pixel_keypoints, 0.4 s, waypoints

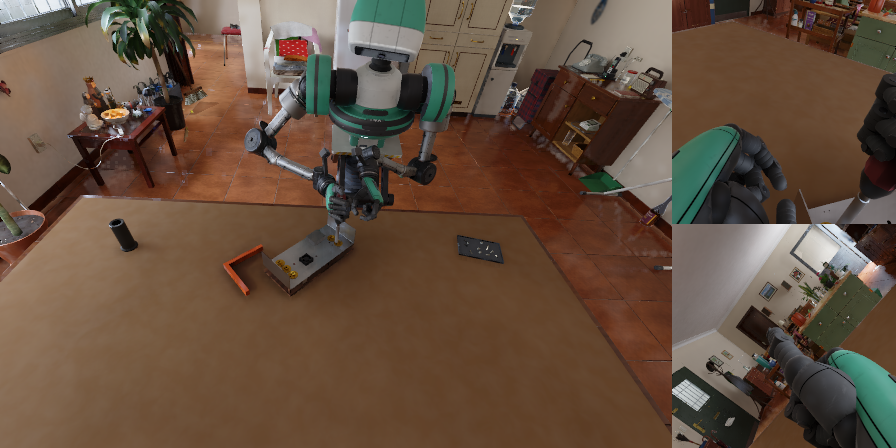R 70 -51 852, 88 31 -37, -48 49 -73, 0, tips 67 94 80, 22 38 71, 5 33 60, -11 31 59, -28 40 70. L 69 -18 975, -55 83 8, -71 -52 48, 2, tips 18 -35 107, 18 -59 108, 7 -43 74, -10 -40 66, -21 -40 59. Base. Camera 1515, 7 -73 -68

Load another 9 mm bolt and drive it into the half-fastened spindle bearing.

R487455502525471502522476502t497502500i500501497m500502497r500502498l500500498 L541443500t500500500i500500500m500500500r500500500l500500500 B500500500
